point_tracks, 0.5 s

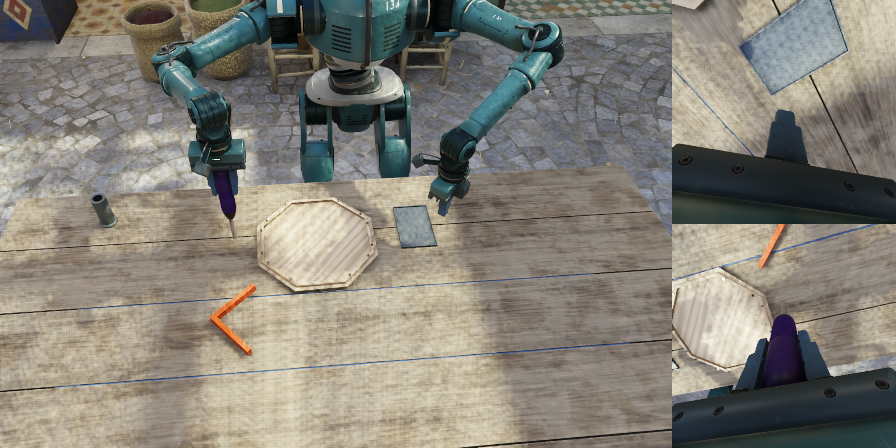R -245 -78 1149, -1 67 75, -100 6 -6, 33. L 269 -35 1307, 0 67 75, 63 -58 52, 0. Base. Camera 1064, 0 -67 -75
0: (215.0, 145.3, 1.060)
1: (236.0, 187.0, 1.151)
2: (211.6, 188.3, 1.147)
10: (450.5, 174.0, 1.217)
11: (444.4, 206.9, 1.312)
12: (440.3, 211.4, 1.301)
base: (0.000, 0.000, 0.000)

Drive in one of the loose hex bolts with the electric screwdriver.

0: (251.0, 161.6, 1.060)
1: (261.5, 202.3, 1.150)
2: (252.4, 202.8, 1.148)
10: (450.5, 174.1, 1.217)
11: (444.5, 206.9, 1.312)
12: (440.3, 211.4, 1.302)
